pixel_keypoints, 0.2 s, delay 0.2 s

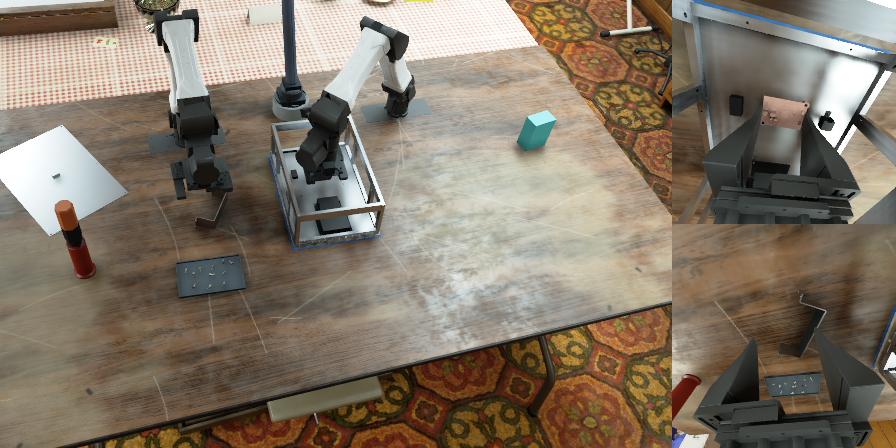R -323 -100 1621, -9 62 78, 95 -17 25, 75. L -49 -149 1755, -11 54 83, 96 -14 22, 53. Camera 2071, 9 -62 -78

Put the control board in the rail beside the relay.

R361383500344441500384432500 L485368499493411499467415500
